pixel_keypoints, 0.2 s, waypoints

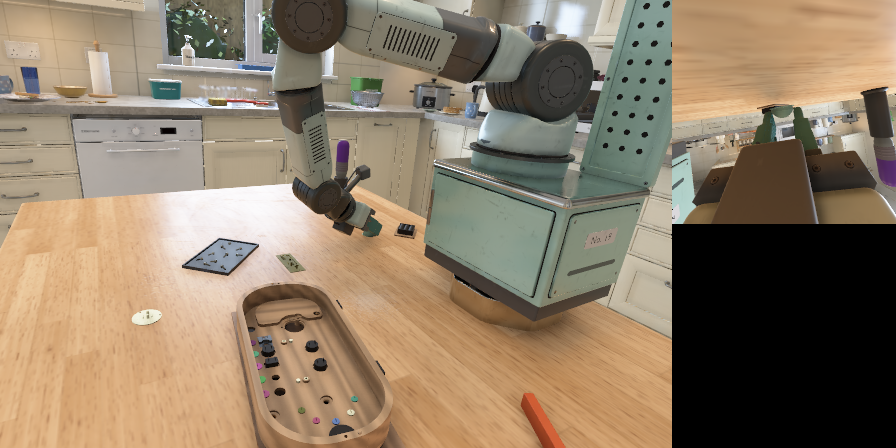R 80 6 964, 53 32 79, -75 -26 61, 28. Camera 370, 7 -94 -35

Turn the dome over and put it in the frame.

R506442508524488520508487502
